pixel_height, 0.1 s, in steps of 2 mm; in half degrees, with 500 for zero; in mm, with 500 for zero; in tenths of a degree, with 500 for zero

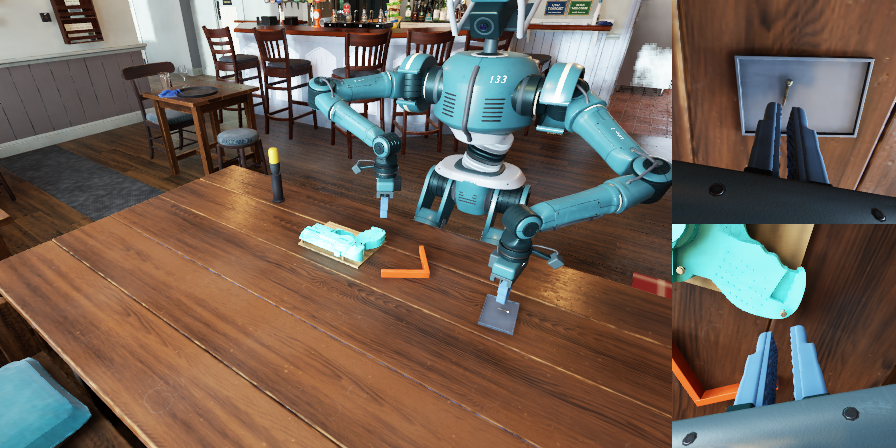R 131 573 1034, 0 100 -1, 11 1 99, 13. L 386 639 722, 0 100 0, -65 0 -76, 7. Base. Camera 1443, -1 51 86, 100 3 0

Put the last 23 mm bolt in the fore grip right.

R383211435500500500500 L501299395500499500501 B500500500
